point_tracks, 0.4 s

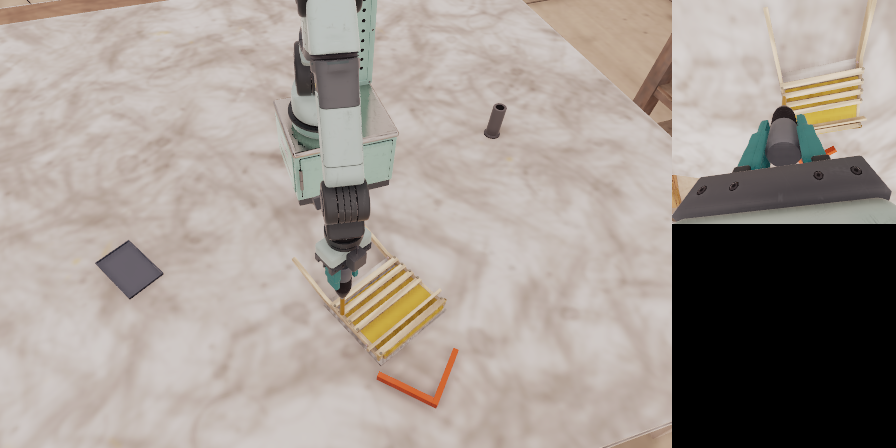R 13 100 966, 0 61 79, 77 -51 40, 36. Camera 1010, 0 -62 -78
0: (342.7, 237.7, 0.871)
1: (330.8, 281.9, 0.955)
2: (352.6, 266.3, 0.977)

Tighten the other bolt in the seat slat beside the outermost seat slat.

0: (343.4, 236.9, 0.870)
1: (338.4, 276.3, 0.960)
2: (346.2, 270.7, 0.968)
